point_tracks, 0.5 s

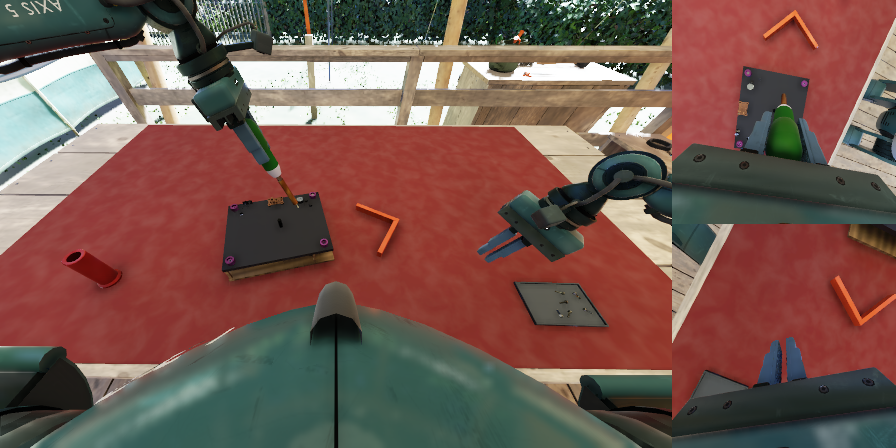R 304 57 447, -40 59 70, -60 -75 28, 8. L -136 -135 410, 32 62 72, 17 71 -68, 35. Base. Head 0 50. Camera 498, 0 -64 -77
0: (552.9, 214.8, 0.362)
1: (493.3, 257.3, 0.443)
2: (482.0, 246.2, 0.451)
10: (214.4, 78.3, 0.323)
11: (259.8, 156.9, 0.391)
12: (261.5, 142.4, 0.428)
base: (0.000, 0.000, 0.000)
head: (0.000, 0.872)

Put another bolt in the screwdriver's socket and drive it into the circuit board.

0: (609.4, 246.3, 0.351)
1: (551.0, 283.3, 0.440)
2: (535.6, 276.7, 0.444)
10: (178.3, 77.4, 0.361)
11: (214.0, 147.8, 0.446)
12: (215.8, 142.4, 0.459)
head: (0.000, 0.871)
